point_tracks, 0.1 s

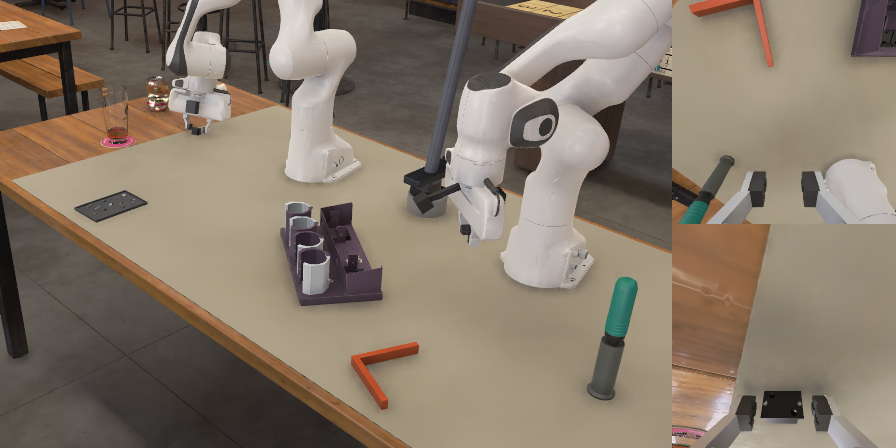R -422 -295 2415, -14 96 24, 92 22 -33, 46. L 239 16 1414, -4 89 46, -19 -46 87, 29. Camera 888, 4 -89 -46
0: (200.7, 86.8, 2.386)
1: (187.3, 124.2, 2.426)
2: (206.0, 128.2, 2.404)
10: (476.6, 170.4, 1.359)
11: (463.9, 225.8, 1.435)
12: (473.3, 238.6, 1.393)

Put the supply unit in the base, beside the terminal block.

0: (200.6, 87.4, 2.387)
1: (187.2, 124.8, 2.427)
2: (205.9, 128.7, 2.405)
10: (476.6, 170.4, 1.359)
11: (464.0, 225.7, 1.435)
12: (473.4, 238.6, 1.393)
